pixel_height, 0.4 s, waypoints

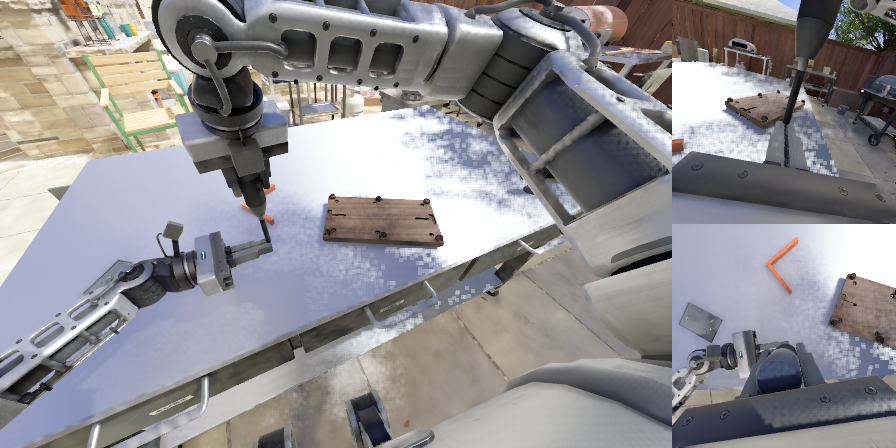R -135 206 296, -17 94 30, 87 0 49, 34. L -144 354 291, 89 7 45, 45 0 -89, 3. Base. Head -18 45. Camera 461, 0 71 71, 100 0 0

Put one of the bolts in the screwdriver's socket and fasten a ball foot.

R250183255499500499490 L265245108500499499502 B500500500
